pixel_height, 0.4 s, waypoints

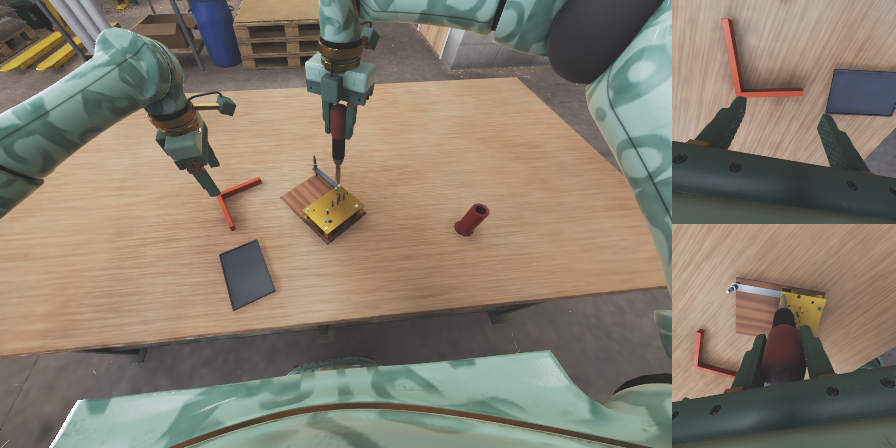R 6 287 418, -1 100 0, 91 1 -42, 35. L -268 355 352, 0 100 0, 29 0 -96, 80. Base. Camera 513, 0 84 54, 100 0 0

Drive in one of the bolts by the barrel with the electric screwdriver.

R330141241501500499490 L167186177499500500500 B500500500
